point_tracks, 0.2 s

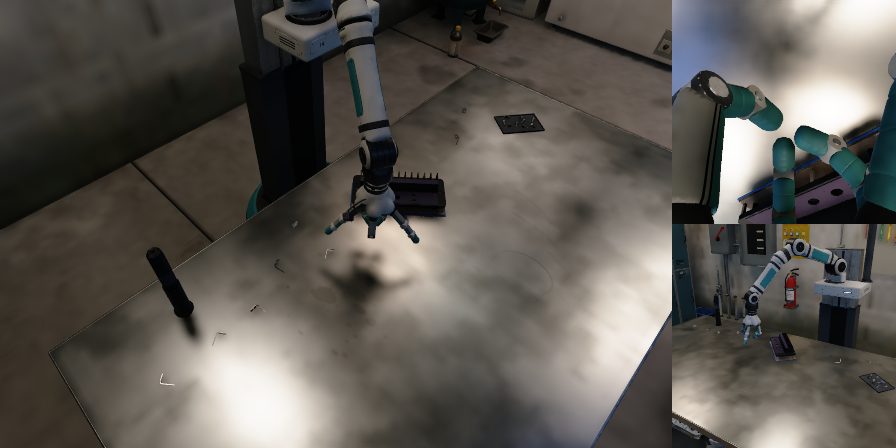R 97 12 1172, 1 68 73, 14 -73 67, 16, tips 0 -15 131, 113 -37 129, 10 13 131, -10 13 131, -112 -36 130. Base. Camera 973, -1 -65 -76
0: (374.3, 194.7, 1.084)
1: (371.1, 232.7, 1.160)
2: (372.3, 222.7, 1.184)
3: (0.000, -0.015, 0.131)
4: (0.113, -0.037, 0.129)
5: (0.010, 0.013, 0.131)
6: (-0.010, 0.013, 0.131)
7: (-0.112, -0.036, 0.130)
base: (0.000, 0.000, 0.000)

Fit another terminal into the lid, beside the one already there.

0: (360.1, 207.6, 1.065)
1: (358.1, 242.1, 1.149)
2: (359.0, 236.3, 1.162)
3: (0.000, -0.006, 0.125)
4: (0.105, -0.035, 0.136)
5: (0.005, 0.006, 0.126)
6: (-0.004, 0.006, 0.126)
7: (-0.106, -0.034, 0.134)
